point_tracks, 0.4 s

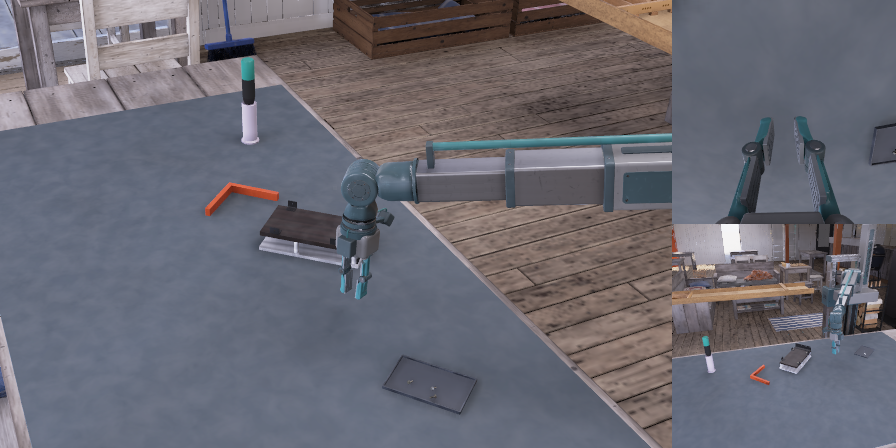R 35 124 1730, -6 88 47, 81 32 -50, 22. Base. Camera 1097, 2 -84 -54
0: (357.1, 232.8, 1.674)
1: (344.2, 282.4, 1.741)
2: (361.8, 290.0, 1.720)
base: (0.000, 0.000, 0.000)

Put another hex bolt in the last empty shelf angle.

0: (389.6, 262.0, 1.602)
1: (376.2, 311.1, 1.674)
2: (393.2, 320.7, 1.649)
